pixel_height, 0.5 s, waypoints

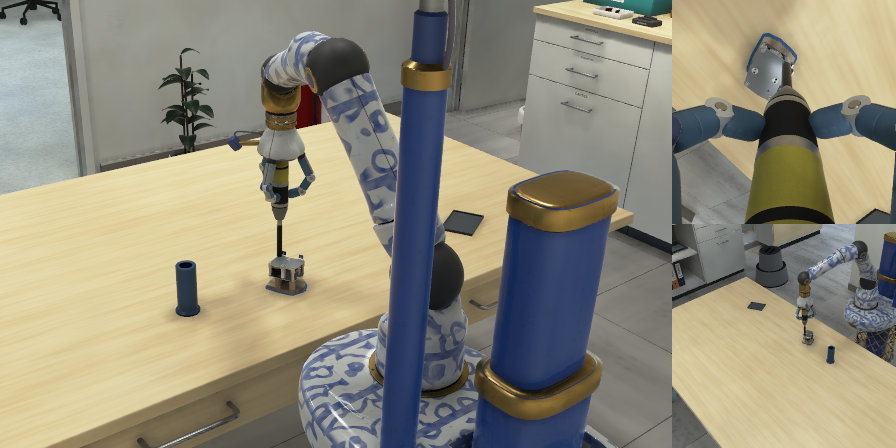R -88 693 1560, 1 100 -1, 42 1 91, 29, tips 0 -22 132, 22 13 132, -17 10 133. Base. Camera 884, 1 43 90, 100 -3 0

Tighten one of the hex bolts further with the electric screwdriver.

R280196190500500500485t499512492i477490484m523491483 B500500500
